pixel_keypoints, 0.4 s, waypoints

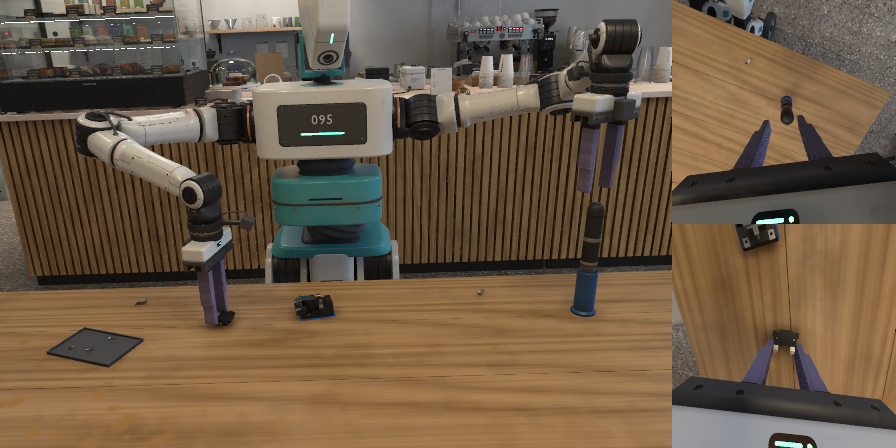R -246 181 1127, 4 95 32, -23 32 -92, 38. L 487 -77 1031, 2 94 33, 87 -18 45, 50. Base. Camera 552, -4 -94 -33

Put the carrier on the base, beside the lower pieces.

R373531499403605472389620477 L731293444708386473687388455 B500500500
